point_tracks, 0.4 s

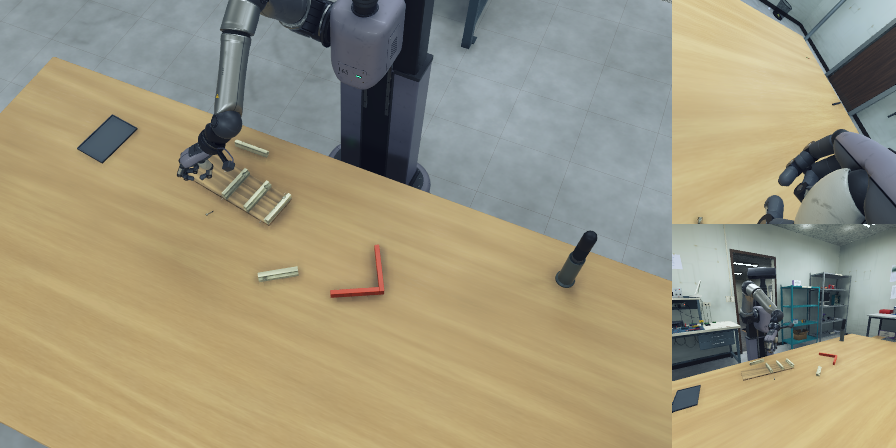R -341 -110 1719, 2 58 82, -100 8 -3, 4, tips 14 27 91, 15 52 92, 5 36 62, -9 34 55. Base. Camera 1552, -1 -53 -85
0: (187.4, 146.0, 1.621)
1: (201.6, 178.1, 1.720)
2: (191.7, 178.8, 1.719)
3: (0.014, 0.027, 0.091)
4: (0.015, 0.052, 0.092)
5: (0.005, 0.036, 0.062)
6: (-0.009, 0.034, 0.055)
base: (0.000, 0.000, 0.000)

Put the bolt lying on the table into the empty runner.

0: (185.1, 149.2, 1.637)
1: (201.5, 180.5, 1.736)
2: (192.9, 185.0, 1.729)
